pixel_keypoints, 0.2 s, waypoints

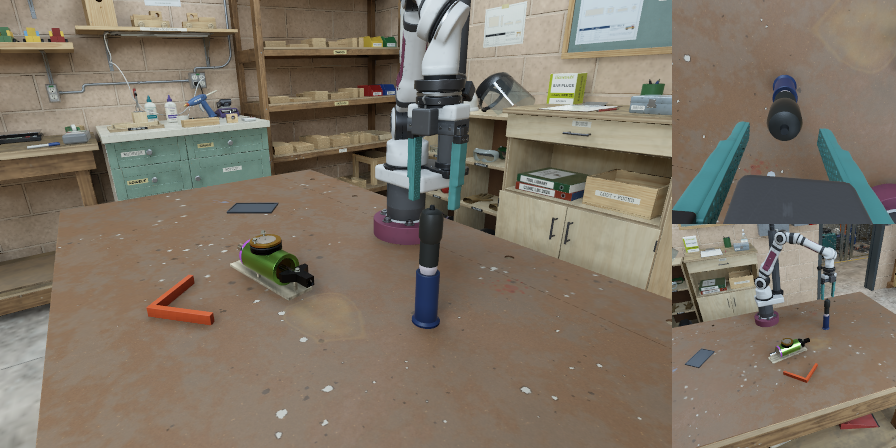R 151 -42 625, 3 94 35, -67 -24 70, 62. Camera 408, -3 -94 -35

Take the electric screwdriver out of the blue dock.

R600347504
